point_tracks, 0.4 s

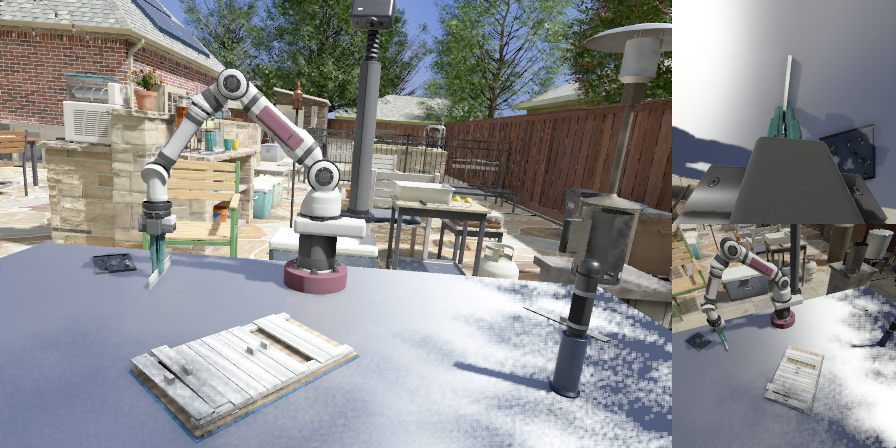R -453 113 1063, -8 97 22, -99 -5 -15, 3. Camera 396, 7 -97 -21
0: (156.6, 221.4, 1.037)
1: (162.0, 267.4, 1.065)
2: (152.4, 267.1, 1.061)

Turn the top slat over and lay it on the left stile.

0: (156.8, 220.3, 1.036)
1: (162.5, 266.4, 1.064)
2: (152.2, 266.0, 1.060)
